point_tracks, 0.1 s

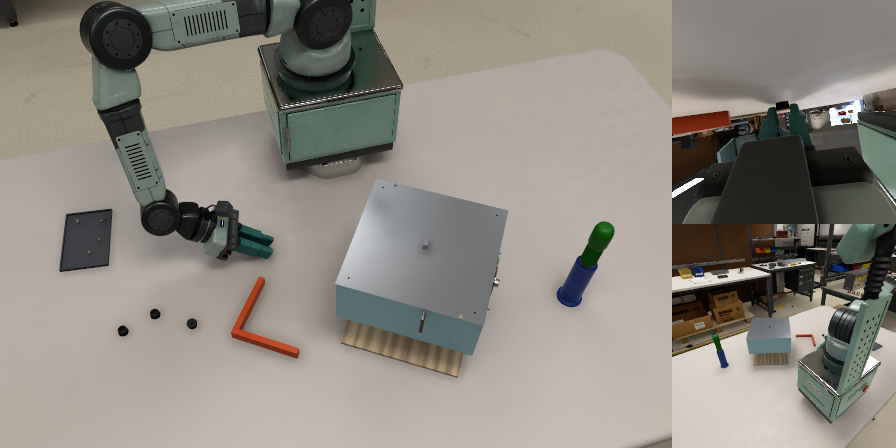R -144 46 1318, 84 31 45, -4 -78 62, 18. Camera 1085, 0 -62 -78
0: (209.7, 227.5, 1.264)
1: (264.1, 253.4, 1.306)
2: (264.6, 238.2, 1.330)

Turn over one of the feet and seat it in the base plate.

0: (212.2, 223.6, 1.254)
1: (264.3, 251.8, 1.304)
2: (264.8, 237.5, 1.326)
